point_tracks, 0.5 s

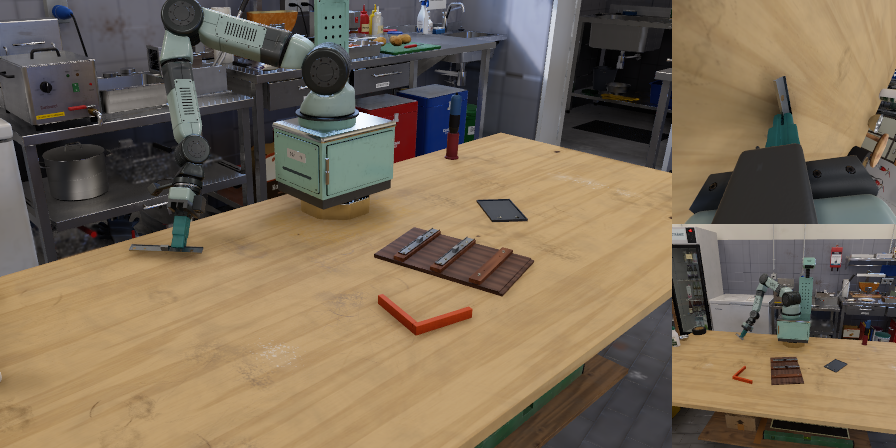R -364 45 1460, -8 97 -23, -10 -24 -97, 2. Camera 647, 0 -92 -40
0: (185.2, 192.8, 1.487)
1: (179.6, 243.4, 1.470)
2: (176.4, 241.4, 1.449)

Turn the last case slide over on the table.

0: (187.3, 196.1, 1.504)
1: (179.9, 245.3, 1.473)
2: (176.5, 241.8, 1.451)
